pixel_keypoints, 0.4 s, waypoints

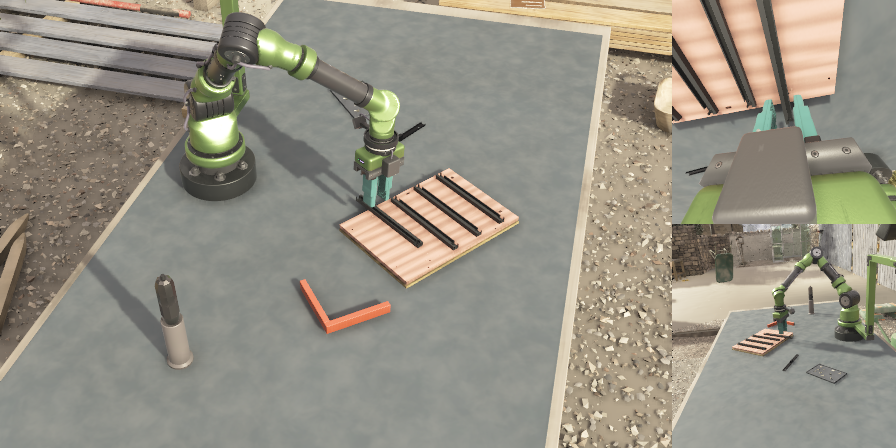R 85 -59 1792, -3 78 63, -78 37 -50, 28. Camera 1203, -2 -75 -66

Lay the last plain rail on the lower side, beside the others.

R541391496549453498530466499
